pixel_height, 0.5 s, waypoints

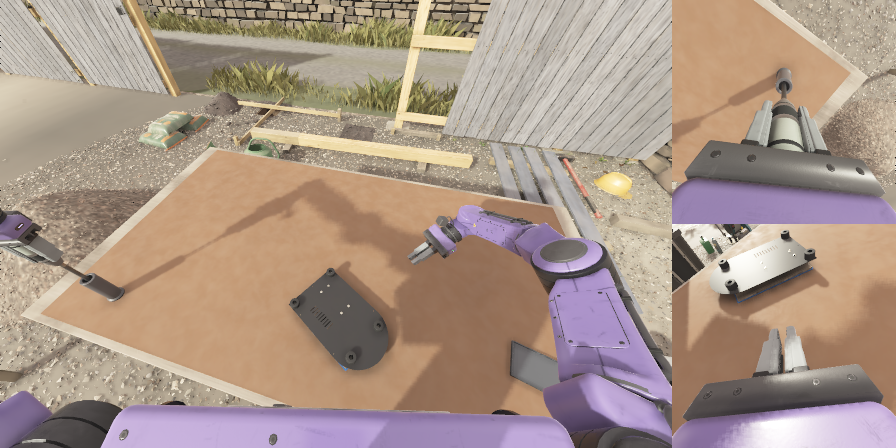R 253 646 388, -77 53 -35, -41 0 91, 10. L -720 487 302, 0 100 0, -100 0 -8, 34. Base. Camera 728, 0 77 64, 100 0 0

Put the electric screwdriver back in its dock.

R413258081500499501500 L072270162500500500476 B500500500
